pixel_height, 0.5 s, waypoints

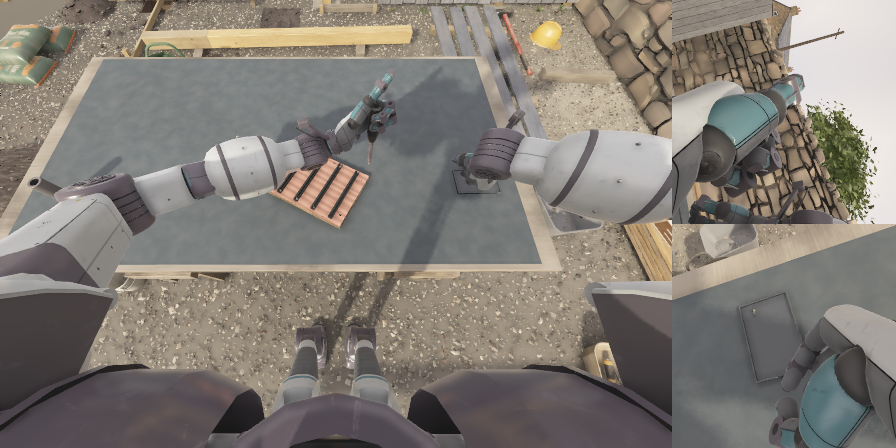R 380 613 439, -20 70 69, 73 58 -36, 0, tips 24 44 133, 27 73 135, 8 54 92. L 155 418 429, 81 -38 -45, -46 5 -88, 0, tips 84 -118 98, 31 -44 81, 7 -42 72. Base. Head 0 68. Camera 725, 0 93 38, 100 0 0

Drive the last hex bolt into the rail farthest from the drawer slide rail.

R474165094466549503500t500501500i500500500m500500500 L392126276505491505500t499500500i500498495m500496498 B500500500
